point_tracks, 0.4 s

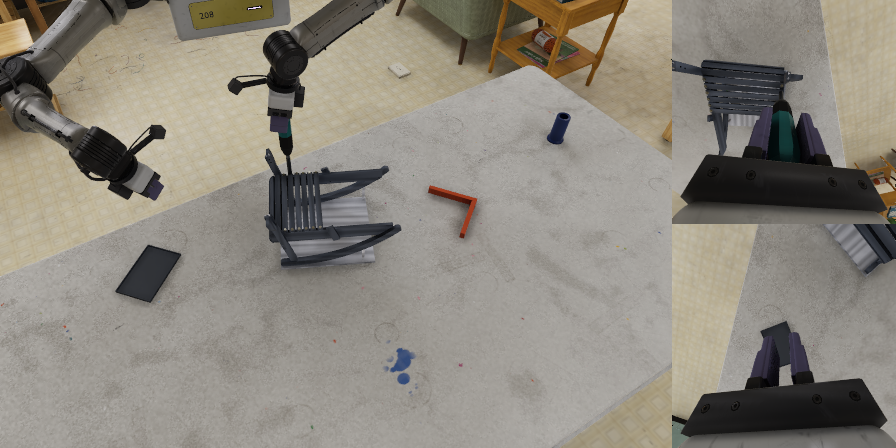R -396 -76 1119, 22 32 92, 86 38 -34, 16. L -128 -233 1186, -15 62 77, 1 -78 63, 30. Base. Camera 1064, -2 -64 -77
0: (115.8, 163.6, 1.009)
1: (143.5, 184.6, 1.126)
2: (156.1, 190.5, 1.113)
10: (282.5, 75.9, 1.094)
11: (279.2, 113.2, 1.202)
12: (277.6, 127.6, 1.170)
base: (0.000, 0.000, 0.000)

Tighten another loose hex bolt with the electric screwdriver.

0: (115.8, 163.5, 1.009)
1: (143.6, 184.5, 1.126)
2: (156.1, 190.5, 1.113)
10: (282.6, 76.7, 1.096)
11: (278.9, 118.1, 1.194)
12: (278.2, 123.9, 1.181)
